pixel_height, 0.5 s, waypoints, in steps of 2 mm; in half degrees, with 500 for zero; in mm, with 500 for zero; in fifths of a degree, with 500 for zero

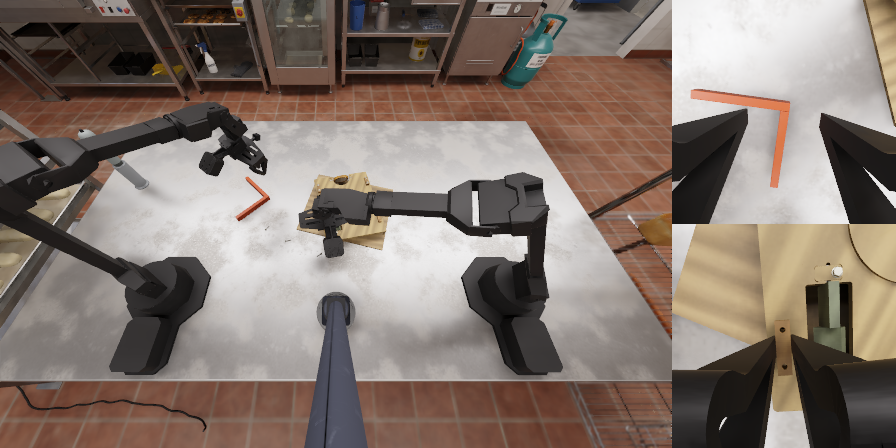R -28 598 342, -5 97 25, 98 0 19, 8. L -240 510 489, 11 99 13, 77 0 -64, 46. Head 0 60. Camera 1412, 0 87 50, 100 0 0

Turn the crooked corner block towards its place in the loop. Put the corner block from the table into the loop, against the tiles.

R326225405500500500492 L257168451500500500500 E497501
